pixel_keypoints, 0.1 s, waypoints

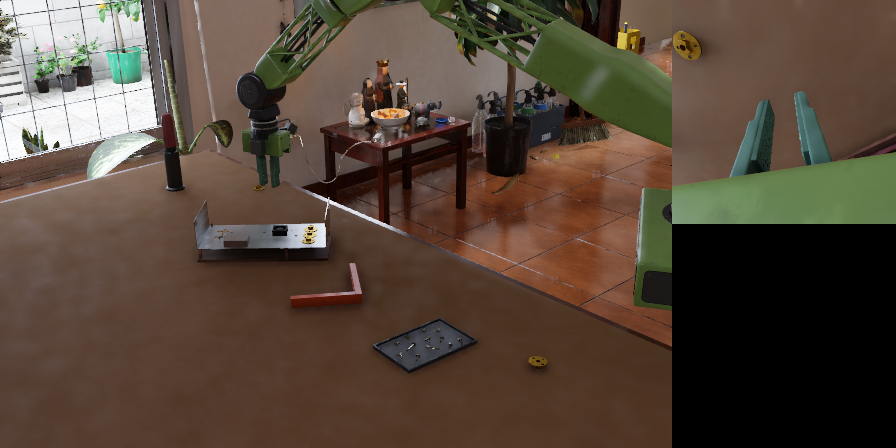R -160 -92 1964, 5 92 38, 85 16 -49, 24. Base. Camera 725, -4 -92 -39

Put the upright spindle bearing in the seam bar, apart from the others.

R423365534420430534434435533 B500500500
